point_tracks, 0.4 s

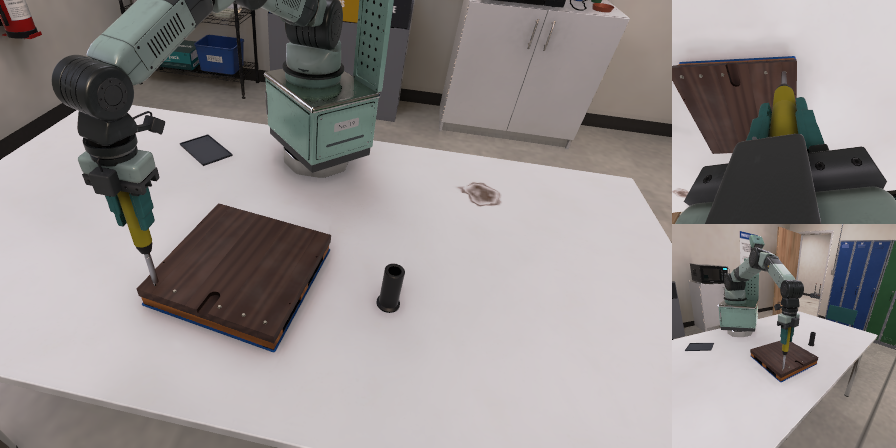R -334 -10 709, -6 76 64, -98 -18 12, 30. Camera 684, 5 -76 -65
0: (114.4, 154.5, 0.632)
1: (148.2, 219.7, 0.707)
2: (120.3, 214.4, 0.712)

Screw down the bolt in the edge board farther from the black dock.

0: (113.2, 154.5, 0.634)
1: (139.9, 216.3, 0.713)
2: (126.7, 217.9, 0.708)
